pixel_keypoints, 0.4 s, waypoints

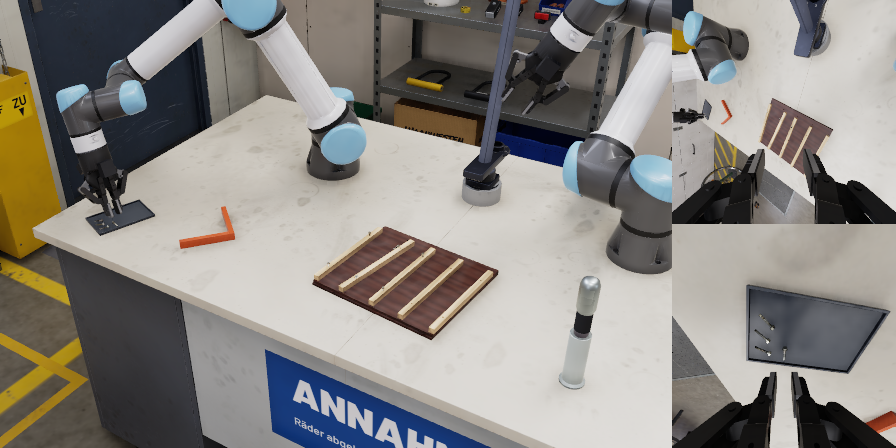R -551 -45 1894, 24 91 33, 69 -40 60, 16. L 379 -261 1592, -46 66 60, 84 55 4, 42. Camera 1026, -2 -84 -54

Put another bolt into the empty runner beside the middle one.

R255418527270487516281480513 L717243500
